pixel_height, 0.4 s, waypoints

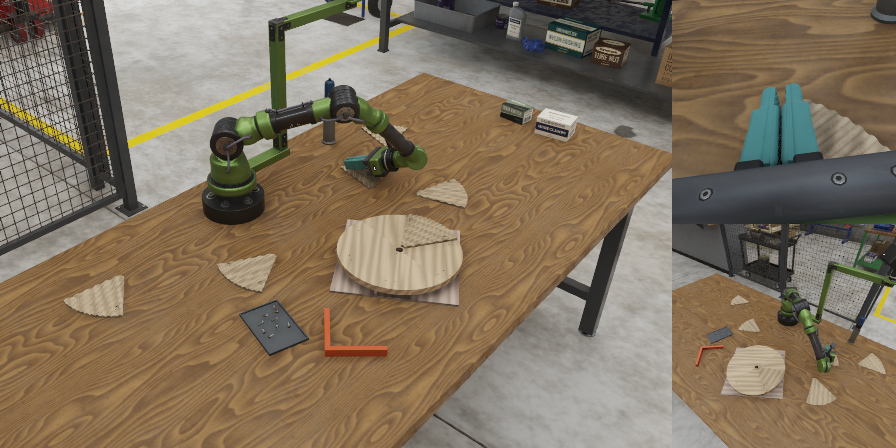R 58 1050 1841, -83 35 43, 46 0 89, 6. Camera 1079, 1 57 82, 100 -2 0

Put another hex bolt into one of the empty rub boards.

R350162030500500500498
